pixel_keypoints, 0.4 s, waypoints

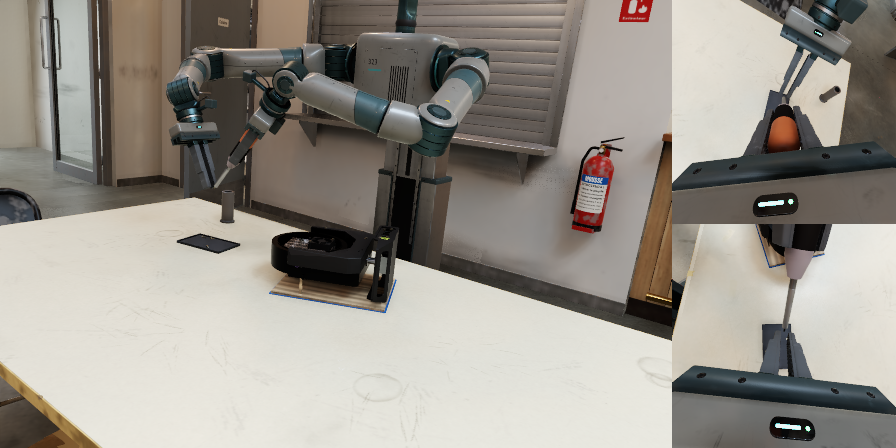R -341 -109 1458, 29 96 -3, -61 16 -78, 12. L -249 -175 1375, -57 59 57, 20 -57 80, 35. Base. Camera 475, 8 -96 -26

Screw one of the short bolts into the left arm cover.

R362382504378445505368447511 L442333476422384472417395476 B500500500
